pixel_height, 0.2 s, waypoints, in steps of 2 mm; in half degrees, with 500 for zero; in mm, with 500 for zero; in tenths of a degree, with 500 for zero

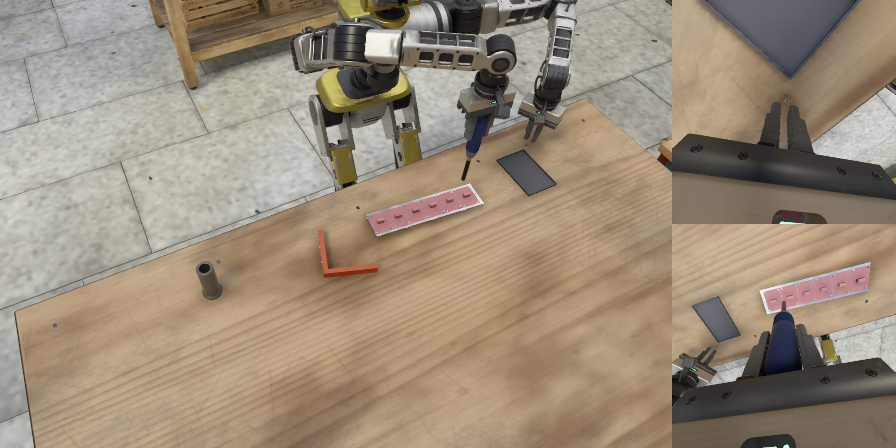R 327 852 904, 0 100 0, -94 0 -35, 32. L 573 1088 1137, -1 100 0, -80 0 60, 10. Base. Camera 1876, 0 80 60, 100 0 0

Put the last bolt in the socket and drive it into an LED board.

R476131512500500500468 L530136394500502500503
